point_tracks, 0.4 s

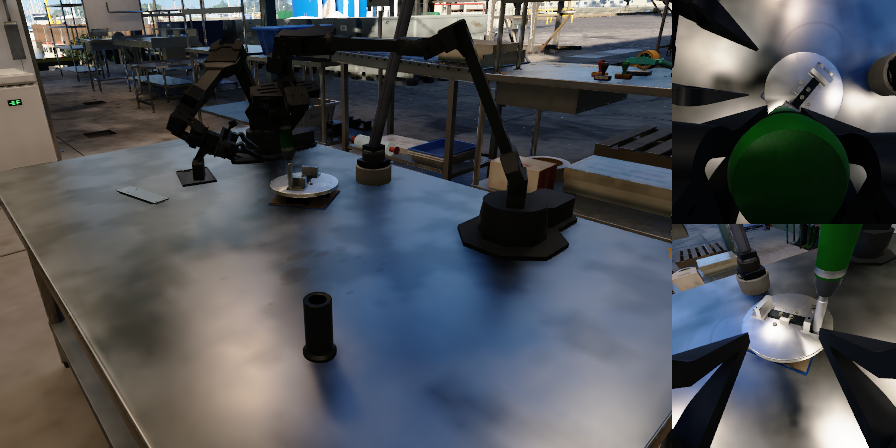R -190 -167 1197, 88 34 32, 17 41 -90, 64. L -119 -225 1134, -7 73 68, 94 -18 30, 30. Camera 438, -3 -92 -40
0: (210.8, 135.9, 1.158)
1: (257.3, 150.7, 1.234)
2: (258.3, 160.2, 1.159)
10: (284.0, 78.5, 1.052)
11: (294.3, 125.2, 1.141)
12: (273.6, 127.9, 1.126)

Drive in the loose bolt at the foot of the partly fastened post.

0: (210.8, 135.7, 1.158)
1: (257.3, 150.6, 1.234)
2: (258.3, 160.1, 1.159)
10: (283.9, 78.8, 1.053)
11: (292.1, 125.7, 1.140)
12: (275.8, 127.8, 1.128)
